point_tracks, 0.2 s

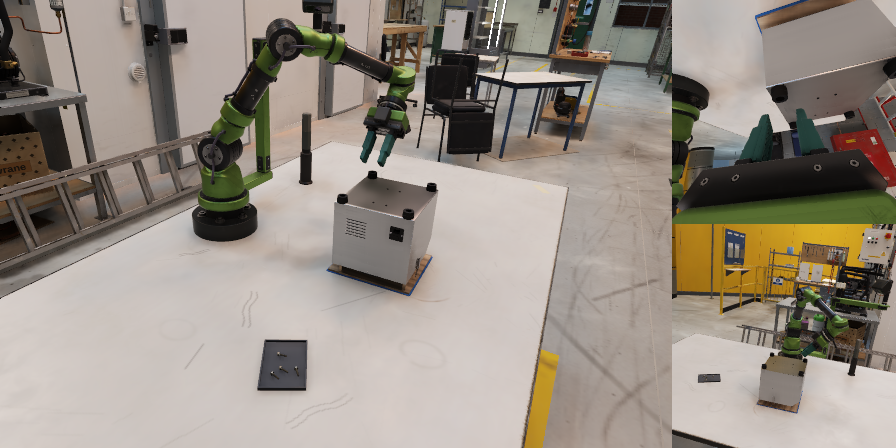R 89 -157 1073, -35 92 -18, 87 25 -43, 35. Camera 563, 5 -89 -45
0: (388.6, 113.5, 1.095)
1: (361.9, 155.2, 1.085)
2: (382.6, 159.5, 1.061)

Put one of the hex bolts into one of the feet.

0: (383.4, 106.4, 1.035)
1: (358.0, 153.5, 1.047)
2: (375.8, 157.8, 1.024)
